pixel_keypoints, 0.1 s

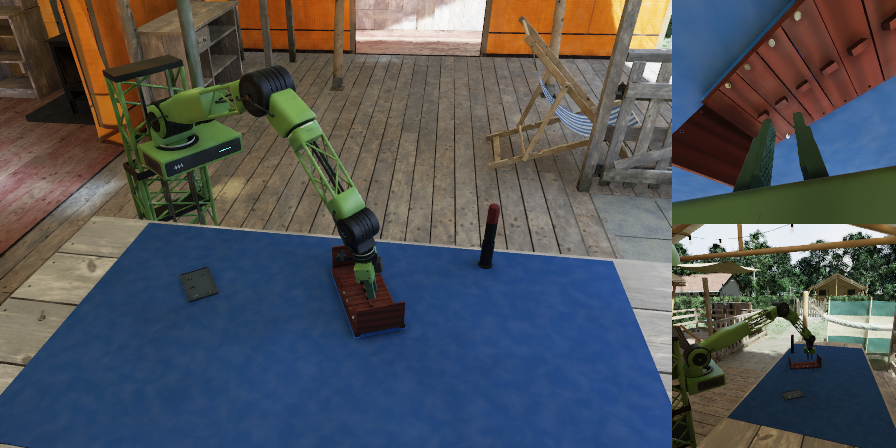R 109 210 1541, 20 83 51, 20 -55 81, 24. Base. Camera 1097, -3 -83 -56

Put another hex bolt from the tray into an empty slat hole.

R515547502516600507518588502 B500500500
